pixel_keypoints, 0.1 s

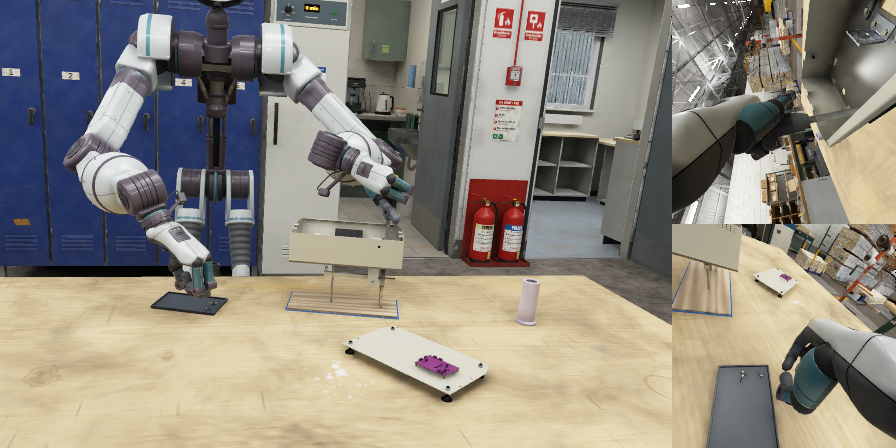R -308 158 1309, 2 95 32, 78 19 -59, 0, tips 24 46 133, 27 70 135, 9 54 93. L 191 -57 1447, 87 41 28, -25 -13 96, 0, tips 85 -118 98, 31 -43 87, 7 -47 77. Base. Camera 532, 6 -97 -24

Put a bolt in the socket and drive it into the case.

R353530500t500500500i500500500m500500500 L536433500576464500579465500t498501501i501500495m500497495 B500500500
